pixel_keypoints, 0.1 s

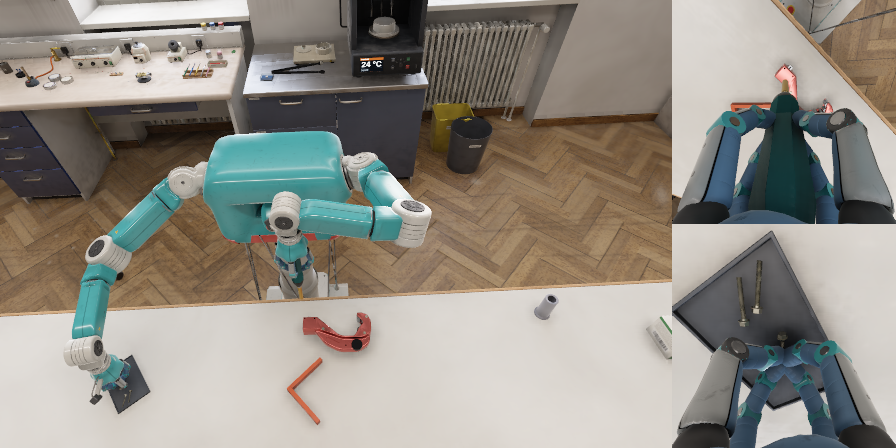R -644 470 1163, 3 67 74, -81 -42 41, 0, tips 0 -7 117, 5 0 116, 0 6 116, -4 0 115. L -108 115 1034, 2 67 74, 2 -75 67, 23, tips 0 19 122, 18 0 122, 0 -17 122, -18 0 122. Base. Camera 1930, -4 -67 -74

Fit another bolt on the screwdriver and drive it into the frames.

R266709500t500511493i482500487m500481487r518500487 L454520499459556495458569504t501483491i473499483m503525485r527499484 B500500500
